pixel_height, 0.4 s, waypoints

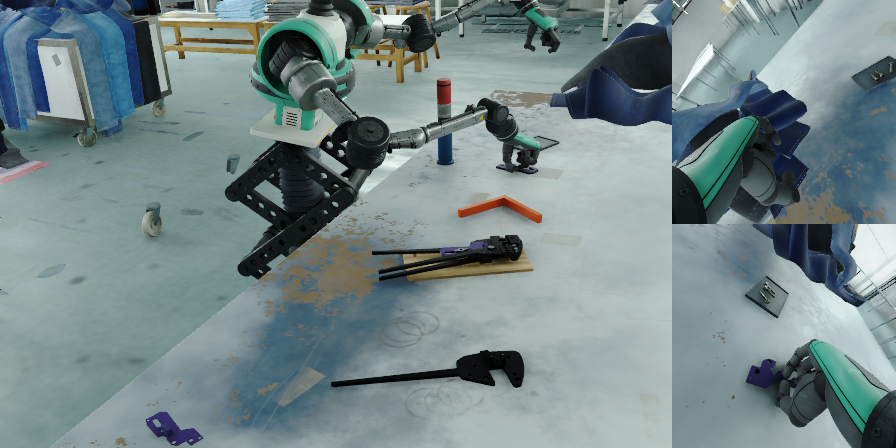R 414 725 1736, 0 100 0, 86 0 51, 0, tips 17 39 104, 19 56 106, 7 45 63, -10 43 56, -22 42 50. L 594 537 2227, -1 100 2, -73 -2 69, 27, tips 16 -18 107, 16 -76 107, 6 -44 74, -10 -40 66, -21 -39 60. Base. Camera 720, -4 43 90, 100 9 0

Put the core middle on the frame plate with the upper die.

R516159036500506500500t505515492i503485492m500500500r499500500l500500500 L541053182500500500499t500500500i500499500m500500499r500500500l500500500 B500500500
